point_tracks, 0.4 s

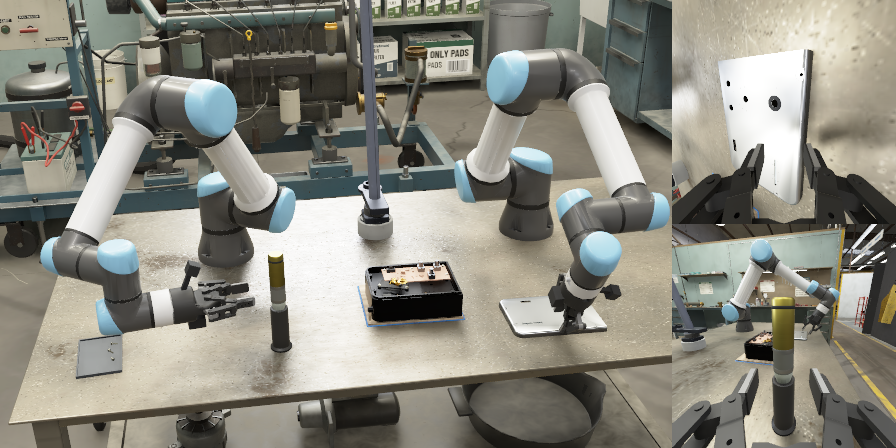R -200 151 1799, 95 -14 27, 30 40 -86, 56. L 504 205 1880, -4 54 84, 11 84 -54, 44. Camera 1045, -3 -90 -43
0: (184.4, 303.6, 1.767)
1: (237.3, 285.8, 1.832)
2: (244.7, 302.8, 1.766)
10: (577.6, 289.5, 1.779)
11: (566.2, 328.3, 1.863)
12: (558.7, 302.4, 1.897)

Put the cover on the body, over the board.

0: (179.7, 269.0, 1.735)
1: (233.8, 252.1, 1.800)
2: (241.2, 268.2, 1.734)
10: (587.1, 276.4, 1.786)
11: (581.2, 317.3, 1.865)
12: (561.6, 296.2, 1.896)
